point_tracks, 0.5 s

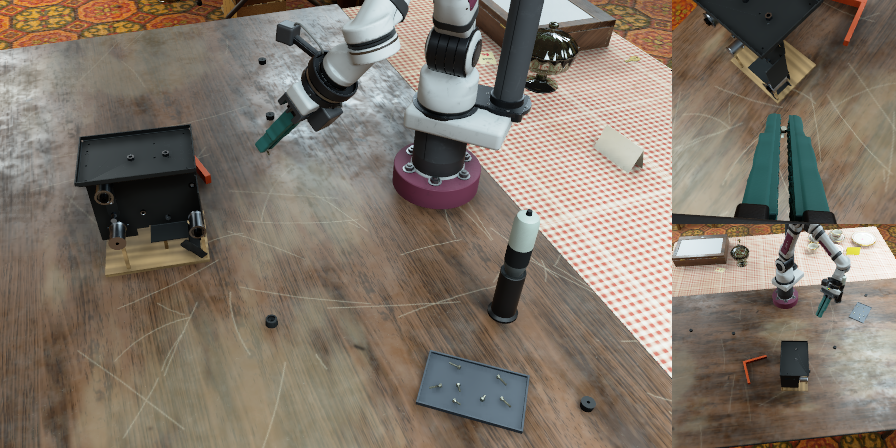R -98 -118 937, -57 42 70, 58 -39 71, 6. Camera 795, 1 -75 -66
0: (312.8, 94.6, 0.853)
1: (260.9, 143.6, 0.928)
2: (272.8, 138.2, 0.947)

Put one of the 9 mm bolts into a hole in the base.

0: (255.0, 96.2, 0.908)
1: (197.3, 121.8, 0.977)
2: (205.8, 116.6, 0.992)
